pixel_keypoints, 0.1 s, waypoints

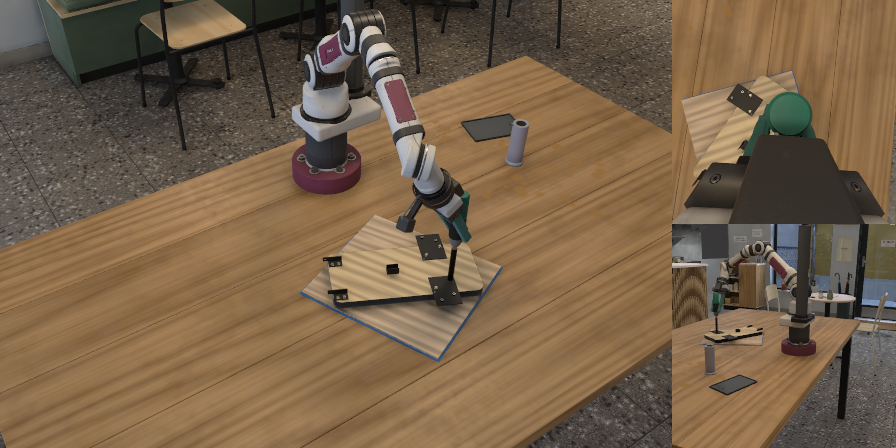R 233 12 1339, 40 47 78, 59 52 -62, 30. Camera 1045, 0 -76 -65

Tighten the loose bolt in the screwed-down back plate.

R601458497615501491622509504
